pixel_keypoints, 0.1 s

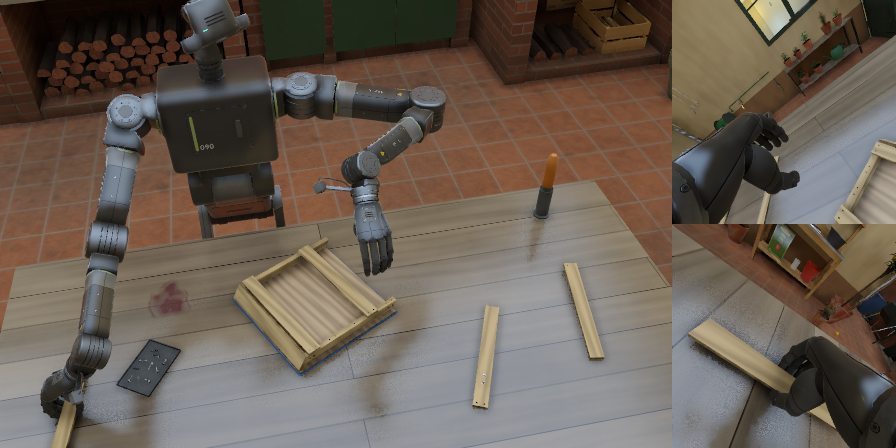R -636 446 1612, 4 75 66, -100 7 -3, 31, tips 16 23 124, 21 68 125, 4 68 125, -13 68 121, -28 64 110. L 73 91 1574, 8 88 47, -14 -46 88, 48, tips 15 -16 125, 21 -78 125, 4 -78 126, -13 -79 121, -28 -81 109. Base. Camera 1415, -4 -73 -68

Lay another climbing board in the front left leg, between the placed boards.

R215725491238770491222773491t500514497i500492499m500496499r500498499l500500500 L527489500t500500500i500500501m500500500r500500500l500500500
